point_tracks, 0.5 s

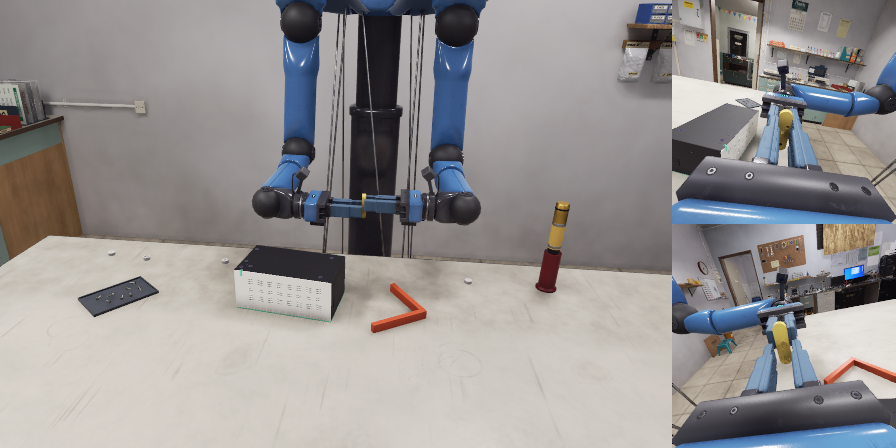R 52 -36 1196, 99 7 -11, -13 39 -91, 24. L 80 -49 1186, -99 -6 11, 12 -39 91, 17. Base. Camera 609, 1 -92 -39
0: (307.5, 204.5, 1.208)
1: (357.3, 204.7, 1.216)
2: (355.7, 211.2, 1.176)
10: (419.2, 205.1, 1.173)
11: (369.0, 199.7, 1.203)
12: (368.1, 205.1, 1.169)
base: (0.000, 0.000, 0.000)

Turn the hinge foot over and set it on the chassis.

0: (309.8, 204.6, 1.208)
1: (359.6, 204.7, 1.215)
2: (358.1, 211.3, 1.175)
10: (419.2, 205.2, 1.174)
11: (368.9, 200.1, 1.201)
12: (368.2, 204.8, 1.172)
